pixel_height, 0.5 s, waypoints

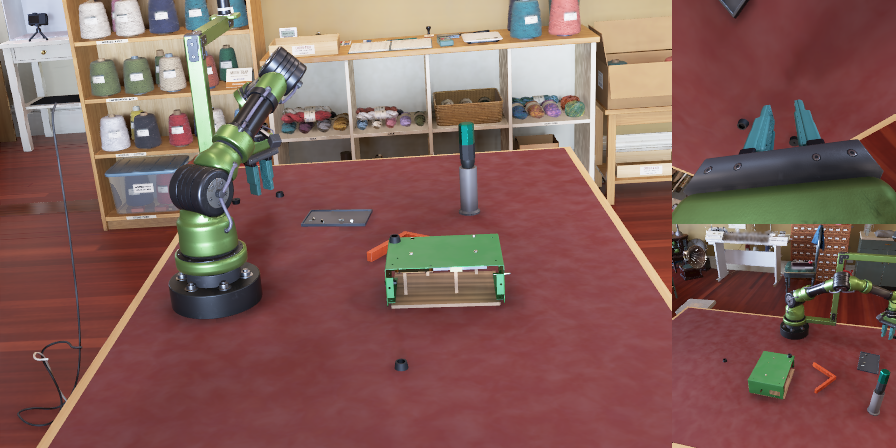R -229 622 2033, 2 100 5, -67 5 -74, 31. Camera 680, -3 34 94, 100 8 0

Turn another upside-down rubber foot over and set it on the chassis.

R235185048520502529500
